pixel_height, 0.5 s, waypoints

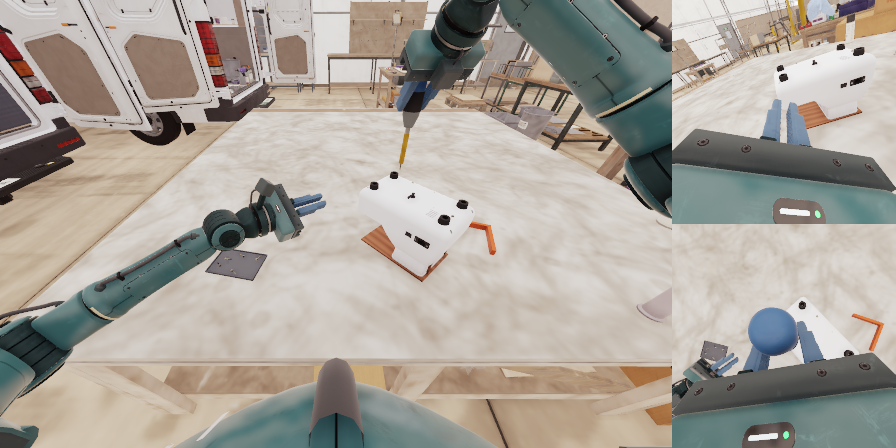R 151 101 494, -13 79 59, 98 0 21, 36. L -41 296 434, 79 11 60, 48 50 -72, 10. Base. Head 0 40. Camera 522, 0 64 77, 100 0 0

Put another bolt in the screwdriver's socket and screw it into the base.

R448118381500500500490 L303201224539496520501 B500500500
